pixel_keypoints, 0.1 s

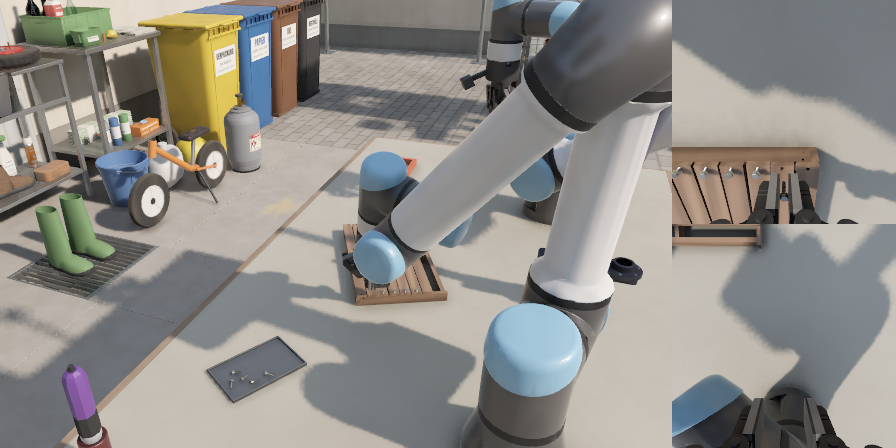R 389 -249 1375, 2 89 46, -8 -46 88, 30. L 74 109 1123, -1 70 71, -100 5 -6, 6. Camera 1454, -2 -88 -47

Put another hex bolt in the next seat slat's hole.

L540521501530583501540582501
